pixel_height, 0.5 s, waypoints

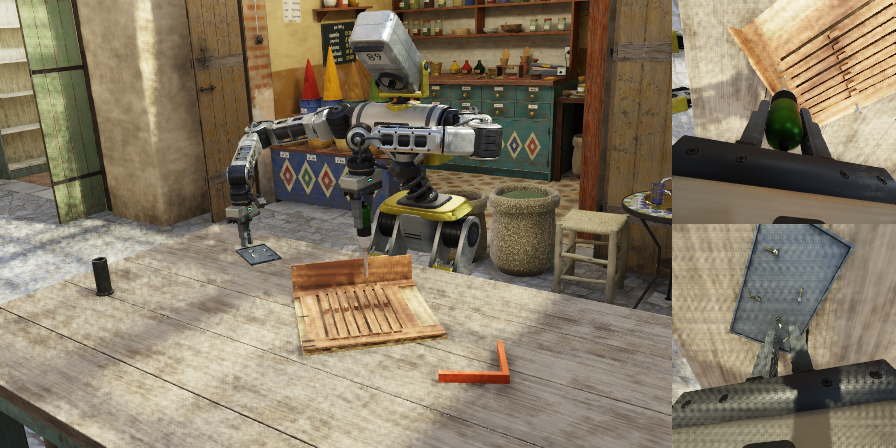R -312 640 1878, 2 100 -1, -45 0 -89, 15. L 39 484 1527, 0 100 -1, -60 -1 -80, 36. Base. Camera 677, -2 30 95, 100 6 0

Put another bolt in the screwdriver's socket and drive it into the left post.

R244241034502500503500 L363219194500500500490 B500500500
